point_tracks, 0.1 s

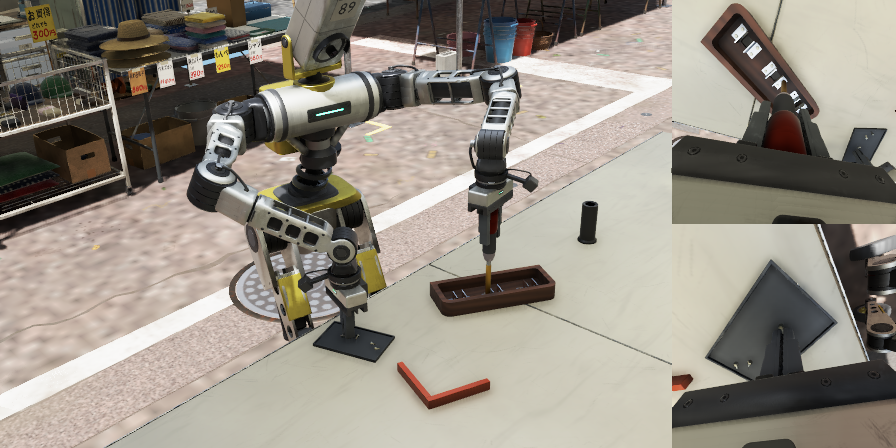R 26 230 1624, 6 90 43, -41 -37 83, 2. L 334 24 1642, 7 90 43, -64 37 -67, 34. Base. Camera 930, -6 -90 -43
0: (344.1, 281.9, 1.572)
1: (349.5, 332.7, 1.615)
2: (345.1, 327.7, 1.633)
10: (490.0, 183.2, 1.590)
11: (482.5, 239.0, 1.623)
12: (495.2, 229.5, 1.660)
base: (0.000, 0.000, 0.000)

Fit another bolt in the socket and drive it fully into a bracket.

0: (343.9, 281.8, 1.572)
1: (349.5, 332.8, 1.615)
2: (344.8, 327.5, 1.634)
10: (489.9, 182.9, 1.590)
11: (483.6, 237.9, 1.626)
12: (494.0, 230.1, 1.656)
